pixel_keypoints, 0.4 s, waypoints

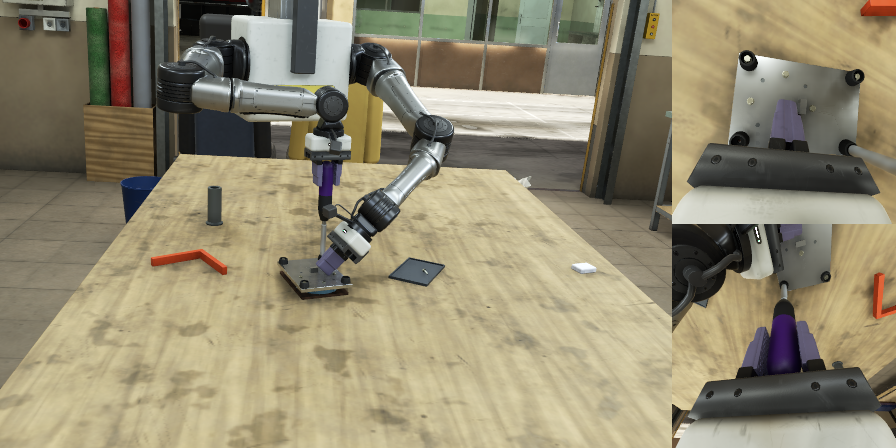R -22 -103 1638, -5 95 30, -94 6 -35, 32. L -24 95 1599, -70 72 -2, -35 -31 88, 0. Base. Camera 633, 6 -95 -31

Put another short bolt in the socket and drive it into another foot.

R492359500493434498485436505 L525505501487560501490565501 B500500500
